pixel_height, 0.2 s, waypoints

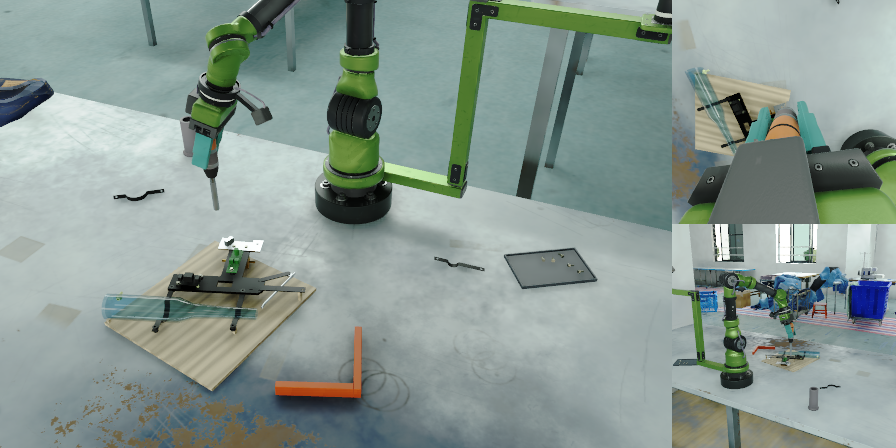R -237 570 976, -30 95 8, 23 -1 97, 35. Camera 787, 0 60 80, 100 0 0

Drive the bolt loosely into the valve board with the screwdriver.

R210170210500496500490
